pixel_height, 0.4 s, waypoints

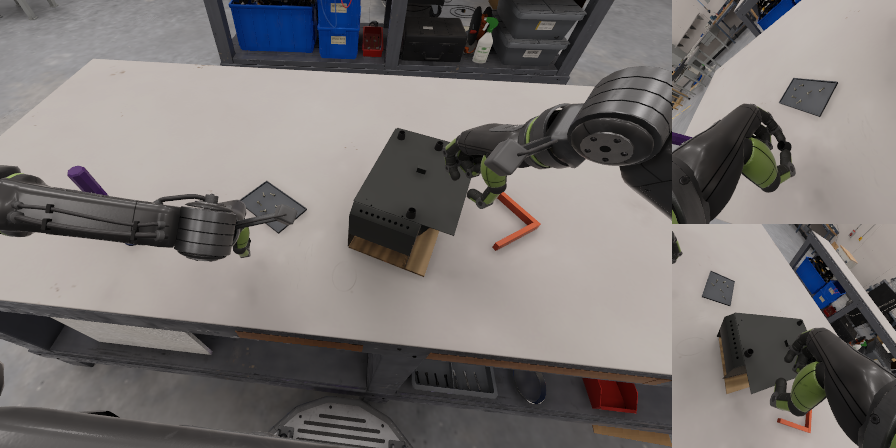R 196 355 336, -1 100 3, -40 -3 92, 15, tips 17 26 106, 17 67 108, 6 44 74, -10 40 66, -21 39 59. L -178 509 340, -1 100 3, 27 3 -96, 5, tips 17 -33 107, 18 -59 108, 7 -45 63, -10 -43 56, -22 -42 51. Base. Head 6 53. Camera 596, 0 80 60, 100 0 0

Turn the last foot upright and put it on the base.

R462188241500500500501t500500500i500500500m500500499r500500500l500500500 L298197184500546500495t500497498i501506497m500500500r500500500l500500500 B500500500
